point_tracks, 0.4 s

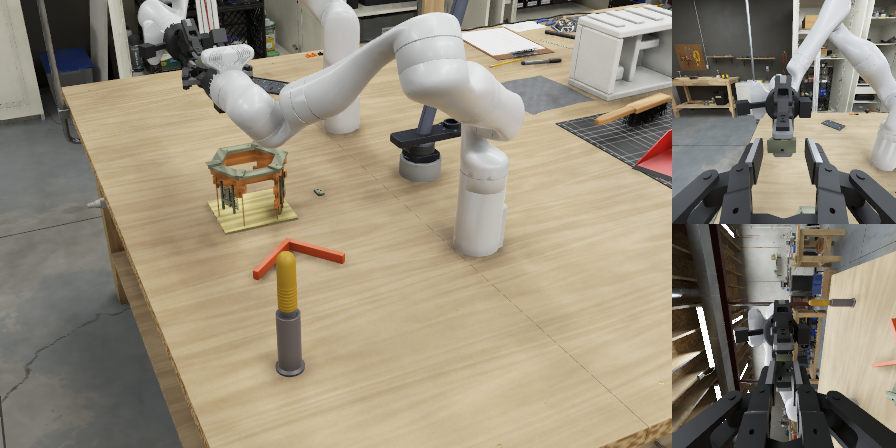R -268 -322 1481, 42 47 -78, -1 86 51, 15. L -248 -301 1444, -42 -43 80, 91 -21 36, 44. Camera 827, 0 -86 -51
0: (182.4, 42.0, 1.574)
1: (197.7, 50.4, 1.472)
2: (199.2, 67.7, 1.490)
10: (224.8, 83.6, 1.348)
11: (222.0, 63.6, 1.456)
12: (189.5, 68.2, 1.433)

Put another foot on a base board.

0: (182.4, 41.9, 1.574)
1: (198.1, 54.1, 1.475)
2: (198.9, 64.0, 1.486)
10: (224.9, 83.2, 1.348)
11: (212.0, 65.0, 1.449)
12: (199.8, 66.7, 1.440)
